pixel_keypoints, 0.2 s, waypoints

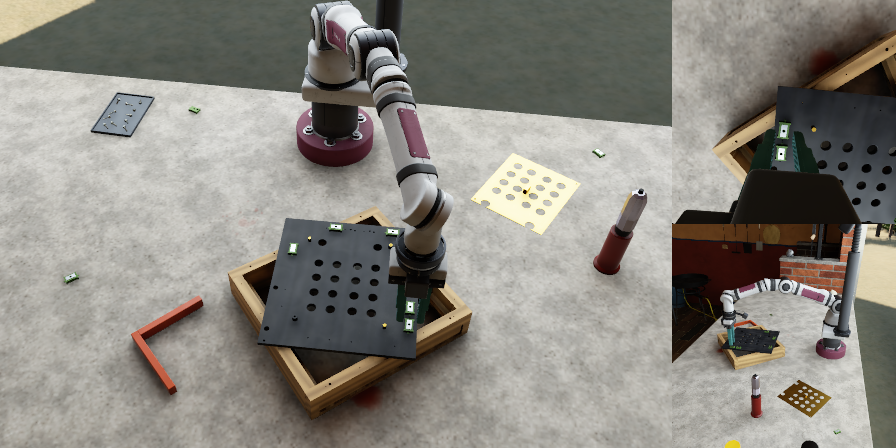R 117 142 1045, 0 67 74, -99 -8 7, 20. Camera 966, 0 -68 -73

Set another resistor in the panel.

R576549482582624483556620483
